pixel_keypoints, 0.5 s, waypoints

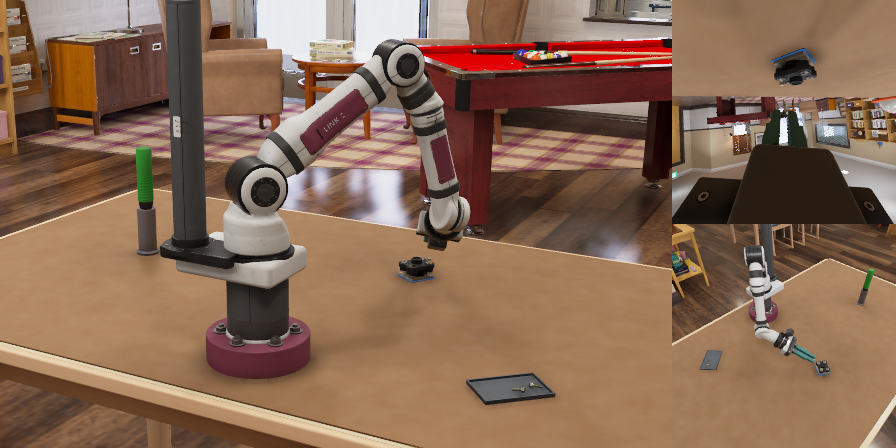R 187 27 2035, -3 19 98, -98 -18 1, 8. Camera 701, 1 -96 -28

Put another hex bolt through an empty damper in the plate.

R600520534591525533581525531
